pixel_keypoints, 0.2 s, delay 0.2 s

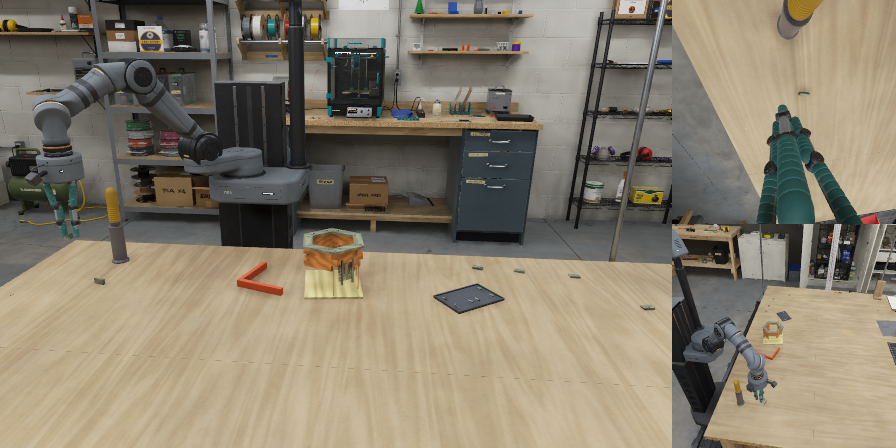R -683 17 1302, -1 94 33, 88 -15 45, 19. Base. Camera 595, 0 -94 -33

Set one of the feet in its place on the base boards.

R228442500229510502243508499 B500539500
